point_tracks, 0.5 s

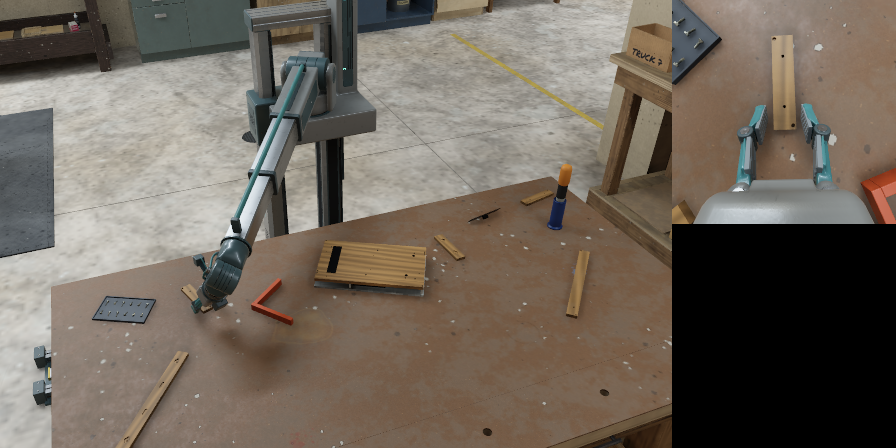R -362 220 1798, -38 39 84, 78 -36 52, 44. Base. Camera 1209, -2 -83 -56
0: (213.2, 289.5, 1.698)
1: (193.4, 307.7, 1.782)
2: (213.7, 297.9, 1.815)
base: (0.000, 0.000, 0.000)

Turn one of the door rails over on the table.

0: (213.1, 289.5, 1.697)
1: (196.6, 306.1, 1.787)
2: (210.5, 299.4, 1.810)
